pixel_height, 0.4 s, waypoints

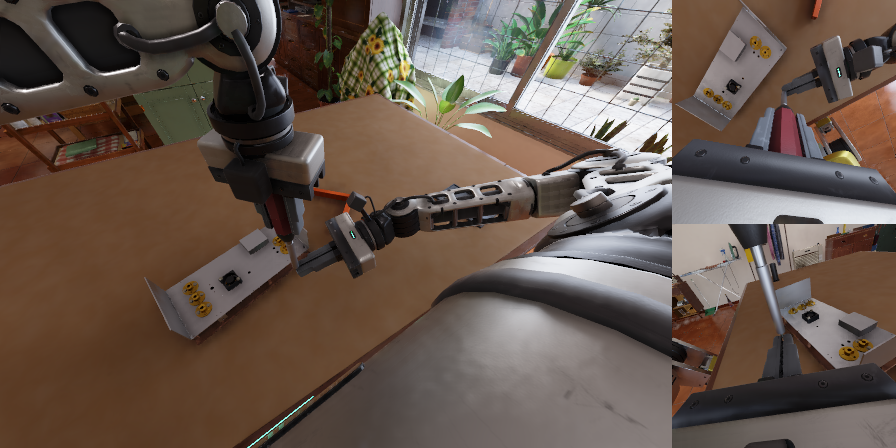R -60 365 203, -89 23 -39, -40 -1 92, 2. L -71 229 198, 0 100 1, 96 0 -28, 28. Base. Head -33 50. Camera 456, 0 77 64, 100 0 0

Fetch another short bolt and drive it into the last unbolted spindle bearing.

R302267091500500500515 L283219227500500500472 B500500500 E501500
